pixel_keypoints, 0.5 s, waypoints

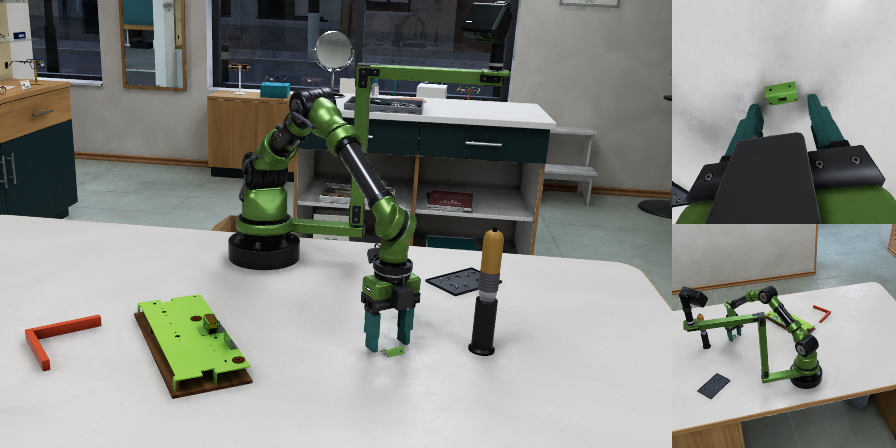R 94 209 1299, -4 95 31, -87 12 -47, 58. Camera 612, 4 -95 -31

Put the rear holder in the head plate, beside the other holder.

R555582501567667500533680502
